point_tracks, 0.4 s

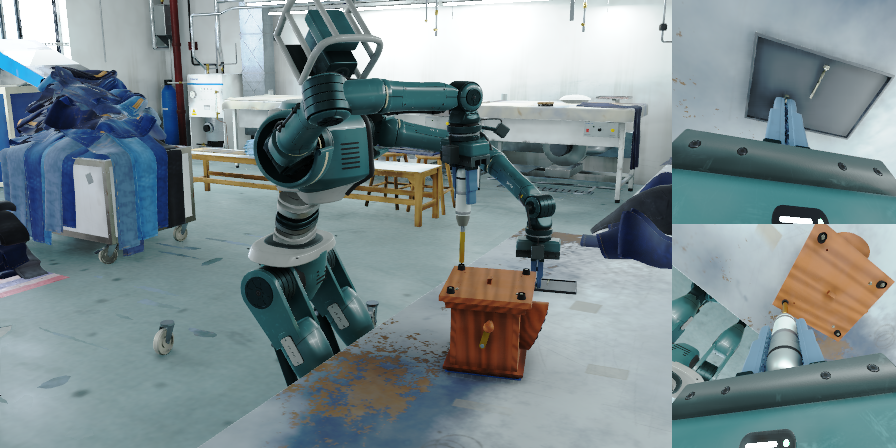R 271 -57 1475, 6 96 26, 43 20 -88, 31. L 536 156 1877, 2 97 24, 96 5 -29, 2. Base. Camera 623, -2 -97 -24
0: (463.2, 138.9, 1.444)
1: (457.1, 193.7, 1.497)
2: (471.4, 197.8, 1.452)
10: (537.6, 238.1, 1.849)
11: (539.6, 281.8, 1.874)
12: (531.1, 281.1, 1.880)
base: (0.000, 0.000, 0.000)

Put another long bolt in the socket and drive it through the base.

0: (463.1, 143.2, 1.446)
1: (461.3, 199.1, 1.486)
2: (466.9, 200.7, 1.468)
10: (537.7, 238.4, 1.849)
11: (539.9, 282.1, 1.874)
12: (530.8, 281.4, 1.881)
